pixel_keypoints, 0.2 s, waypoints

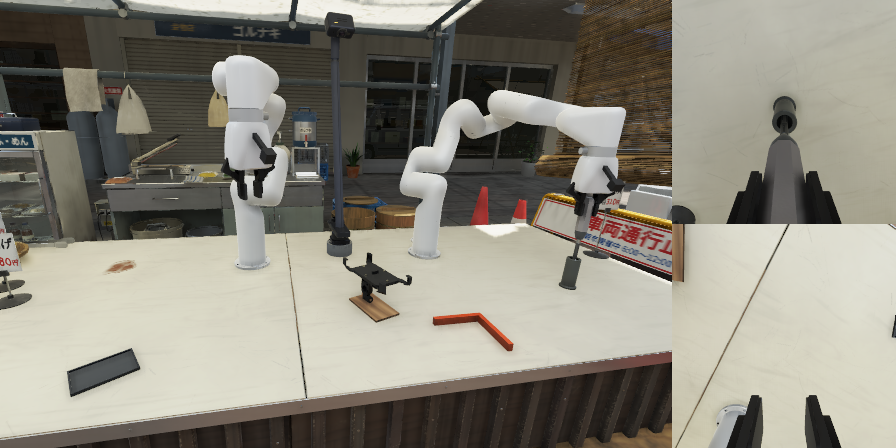R -203 -85 792, -2 96 29, -76 17 -62, 30. L 748 -50 996, -2 96 28, -100 -4 7, 30. Camera 491, 2 -96 -29

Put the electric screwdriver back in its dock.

R411367500 L755425507742484505749485508
